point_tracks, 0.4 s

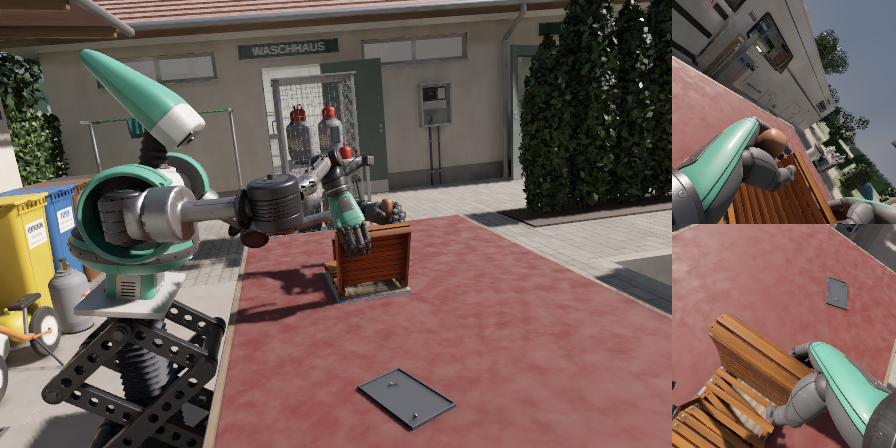R 60 44 1193, 18 75 63, 33 56 -76, 62, tips 15 8 124, 21 85 126, 4 85 125, -12 86 122, -28 104 102. L 146 -28 1283, -7 22 -97, -99 7 9, 16, tips 15 -31 125, 21 -63 126, 4 -62 125, -13 -63 121, -28 -65 109. Base. Camera 481, -9 -97 -22
0: (350.9, 204.1, 1.117)
1: (352.6, 231.0, 1.224)
2: (364.2, 249.7, 1.162)
3: (0.015, 0.008, 0.124)
4: (0.021, 0.085, 0.126)
5: (0.004, 0.085, 0.125)
6: (-0.012, 0.086, 0.122)
7: (-0.028, 0.104, 0.102)
10: (385.7, 205.1, 1.400)
11: (380.8, 213.5, 1.285)
12: (393.9, 212.6, 1.282)
13: (0.015, -0.031, 0.125)
14: (0.021, -0.063, 0.126)
15: (0.004, -0.062, 0.125)
16: (-0.013, -0.063, 0.121)
17: (-0.028, -0.065, 0.109)
base: (0.000, 0.000, 0.000)

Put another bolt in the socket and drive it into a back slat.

0: (349.9, 204.9, 1.117)
1: (351.6, 231.6, 1.224)
2: (362.8, 250.3, 1.163)
3: (0.015, 0.010, 0.124)
4: (0.021, 0.084, 0.126)
5: (0.004, 0.084, 0.125)
6: (-0.012, 0.084, 0.122)
7: (-0.028, 0.101, 0.105)
10: (385.8, 205.1, 1.400)
11: (381.1, 213.6, 1.285)
12: (393.9, 212.6, 1.282)
14: (0.021, -0.062, 0.125)
15: (0.004, -0.063, 0.125)
